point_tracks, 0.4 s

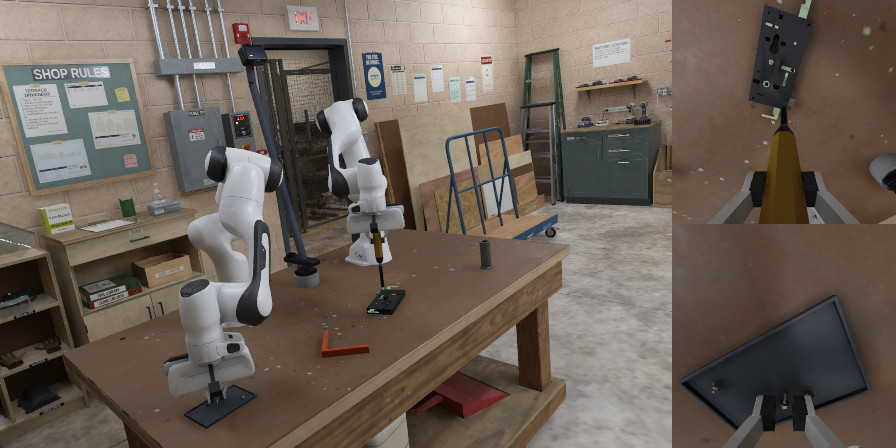R -291 417 1177, 13 97 21, -94 18 -29, 13. L 146 56 1708, 13 97 21, -98 10 14, 28. Camera 643, -13 -97 -21
0: (206.4, 349.4, 1.152)
1: (222.3, 392.5, 1.182)
2: (208.4, 396.5, 1.172)
10: (372.5, 205.7, 1.683)
11: (369.6, 239.6, 1.712)
12: (383.2, 238.3, 1.705)

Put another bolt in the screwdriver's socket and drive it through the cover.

0: (206.3, 349.4, 1.152)
1: (222.2, 392.6, 1.182)
2: (208.3, 396.5, 1.172)
10: (372.0, 205.8, 1.683)
11: (373.0, 239.2, 1.710)
12: (378.7, 238.7, 1.707)
